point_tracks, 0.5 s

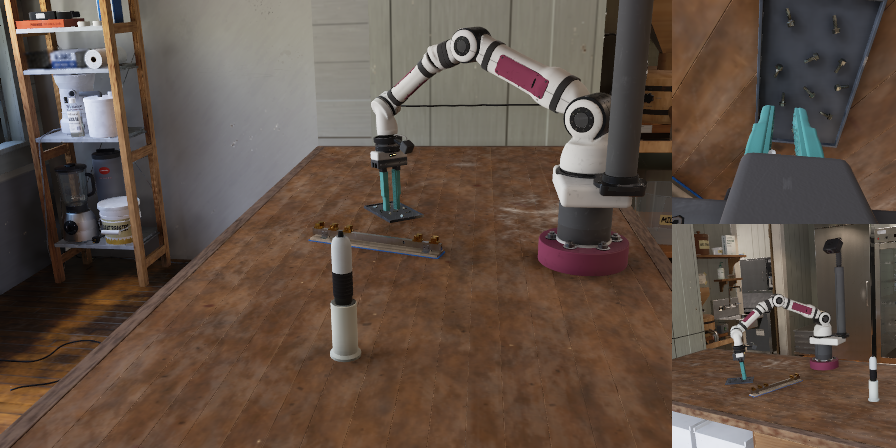R 138 -47 1701, 8 97 23, 91 -16 38, 18. Camera 516, -4 -95 -31
0: (387.9, 156.3, 1.673)
1: (384.0, 205.3, 1.694)
2: (397.3, 203.1, 1.708)

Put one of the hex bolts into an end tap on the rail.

0: (387.4, 157.5, 1.673)
1: (384.6, 206.4, 1.694)
2: (395.8, 204.5, 1.707)
